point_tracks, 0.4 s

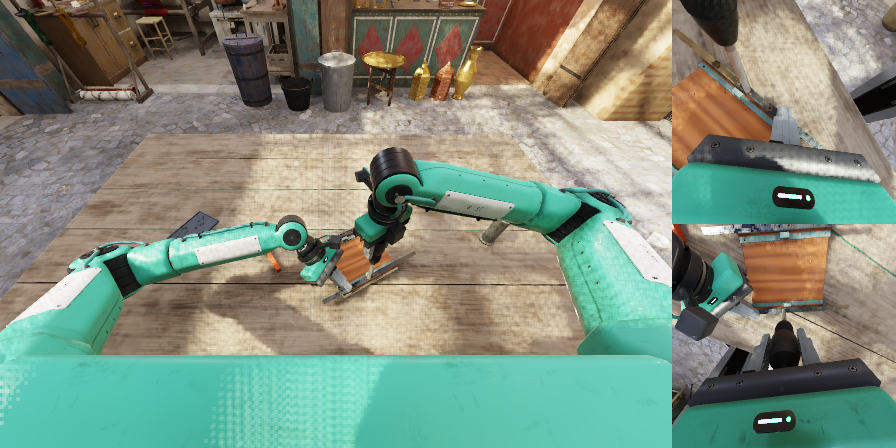R 92 54 533, 0 62 79, 81 -46 36, 38. L 27 165 617, 63 70 34, -49 69 -53, 0. Base. Head 0 52. Camera 642, 0 -61 -79
0: (383.8, 212.5, 0.438)
1: (365.5, 253.2, 0.523)
2: (384.4, 240.6, 0.543)
10: (315.4, 255.7, 0.577)
11: (343.3, 288.7, 0.612)
12: (346.8, 282.4, 0.622)
base: (0.000, 0.000, 0.000)
head: (0.000, 0.908)

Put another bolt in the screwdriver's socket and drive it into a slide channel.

0: (385.0, 208.3, 0.432)
1: (368.0, 249.3, 0.517)
2: (383.8, 238.8, 0.535)
10: (315.9, 257.4, 0.582)
11: (343.1, 290.2, 0.618)
12: (346.6, 283.9, 0.629)
head: (0.002, 0.908)
